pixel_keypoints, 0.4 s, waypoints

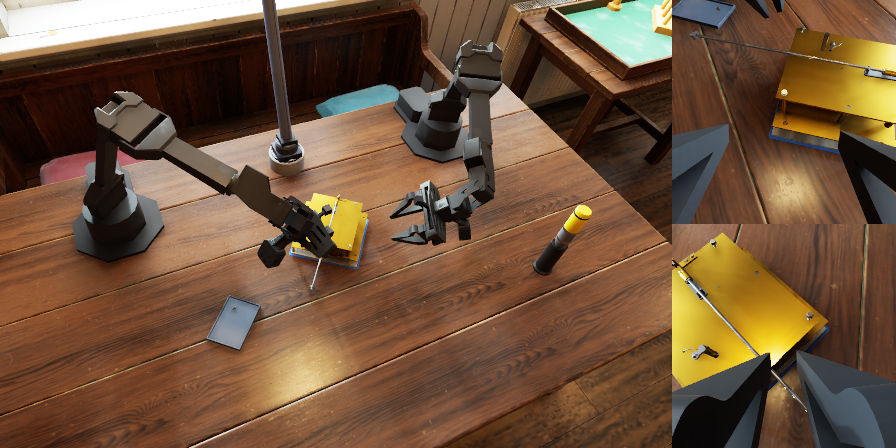R -23 24 1082, 38 22 90, 60 68 -42, 14. L 134 7 1088, -79 37 49, 2 -78 63, 60. Camera 1001, 7 -62 -78

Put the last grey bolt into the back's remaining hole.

R452503501452532499460549500 L607472500558483500560525500
